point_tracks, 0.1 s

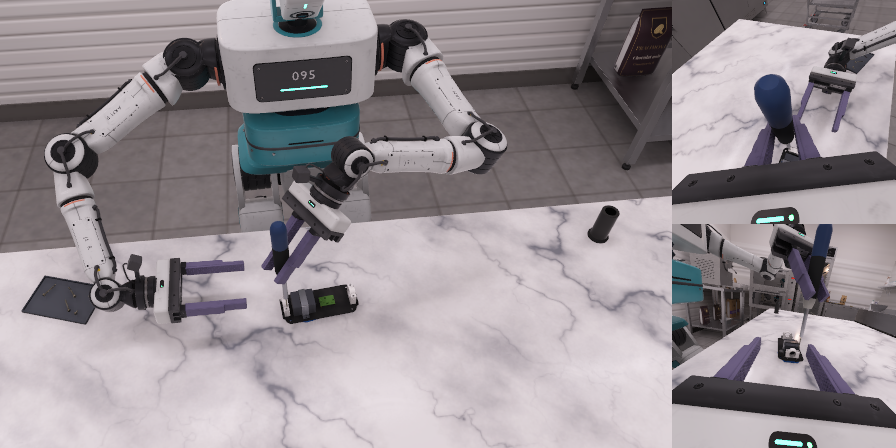R -198 125 1192, 99 -7 16, 16 75 -65, 85. L -114 88 1090, -55 80 24, -63 -59 51, 31. Base. Camera 1821, 0 -66 -76
0: (178.8, 288.5, 1.173)
1: (237.5, 263.4, 1.226)
2: (239.9, 304.7, 1.158)
10: (309.2, 218.8, 1.061)
11: (267.1, 261.4, 1.103)
12: (282.6, 278.3, 1.077)
base: (0.000, 0.000, 0.000)

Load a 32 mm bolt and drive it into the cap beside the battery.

0: (178.8, 288.4, 1.173)
1: (237.5, 263.3, 1.226)
2: (239.9, 304.6, 1.158)
10: (308.7, 219.8, 1.064)
11: (271.3, 267.3, 1.098)
12: (277.4, 274.0, 1.087)
